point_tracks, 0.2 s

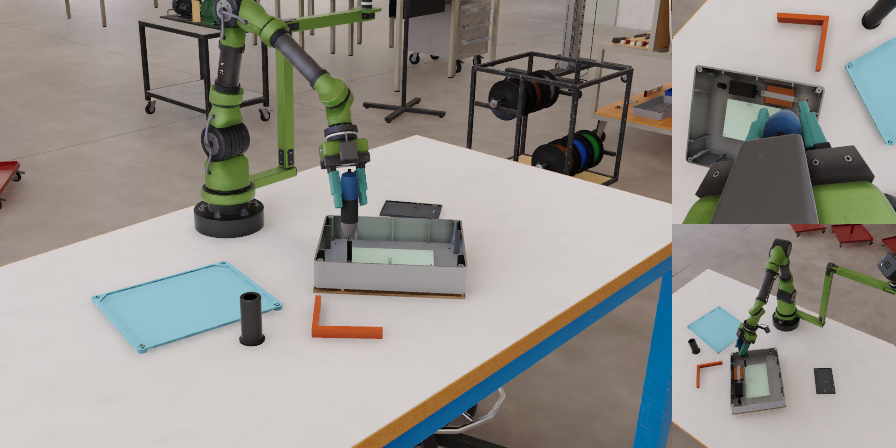R 30 -48 1716, 13 99 -8, -97 11 -24, 42. Camera 803, 0 -92 -39
0: (341.6, 142.0, 1.725)
1: (364.0, 198.1, 1.723)
2: (335.0, 201.3, 1.709)

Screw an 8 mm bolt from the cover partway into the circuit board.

0: (341.8, 142.8, 1.726)
1: (361.5, 199.2, 1.723)
2: (337.1, 201.8, 1.711)
